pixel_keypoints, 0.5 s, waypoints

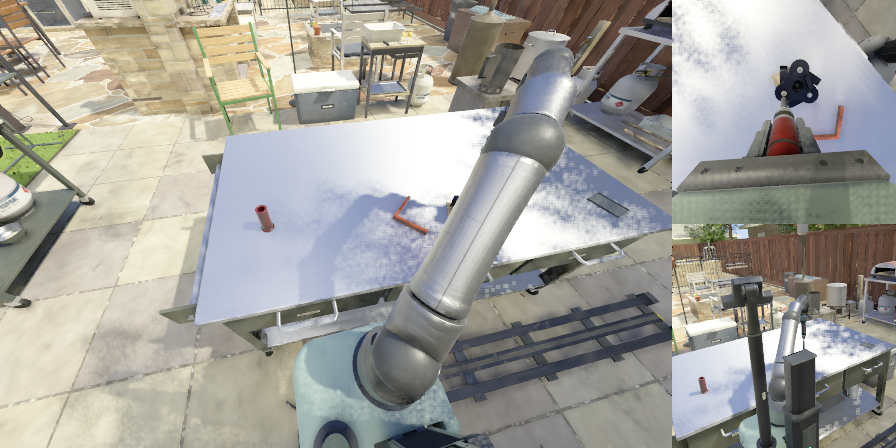R 486 -218 687, -1 63 78, -55 65 -53, 34. Base. Head -13 52. Camera 653, 0 -62 -78

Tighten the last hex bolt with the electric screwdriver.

R686339500661392496658402504
